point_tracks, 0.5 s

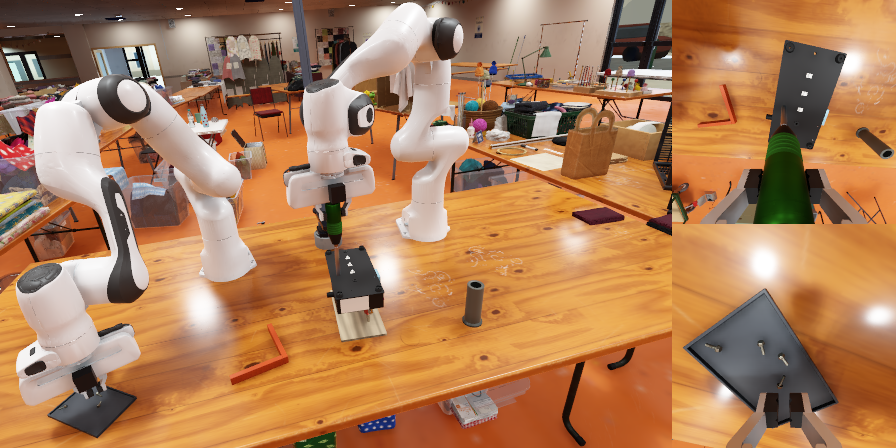R -506 345 781, 7 90 43, 81 -30 51, 9. L -6 -26 862, 8 90 43, 94 -21 26, 35. Camera 651, -7 -90 -43
0: (72.1, 343.9, 0.729)
1: (85.4, 391.2, 0.773)
2: (101.2, 383.9, 0.788)
10: (328.0, 161.6, 0.810)
11: (343.5, 209.5, 0.870)
12: (320.9, 214.3, 0.855)

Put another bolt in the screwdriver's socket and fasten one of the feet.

0: (74.3, 340.5, 0.742)
1: (88.1, 388.8, 0.782)
2: (101.7, 378.5, 0.805)
10: (328.5, 163.8, 0.812)
11: (341.7, 211.9, 0.871)
12: (323.2, 215.8, 0.859)
